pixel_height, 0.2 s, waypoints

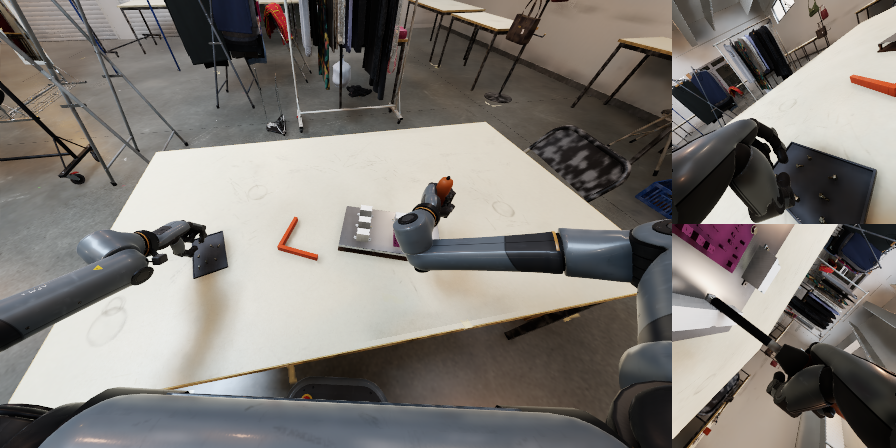R 332 432 445, 97 9 22, -22 6 97, 0, tips 37 58 105, 24 37 70, 6 36 69, -12 33 64. L -416 565 384, 15 98 15, -14 17 -98, 3, tips 17 -32 107, 25 -60 109, 6 -44 75, -13 -40 67. Base. Camera 601, 0 77 64, 100 0 0

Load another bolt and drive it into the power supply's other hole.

R455199167500500499500t499503499i500510488m501510489r500510488 L198244037500500500499t500500500i500501500m500500500r500500500 B500500500
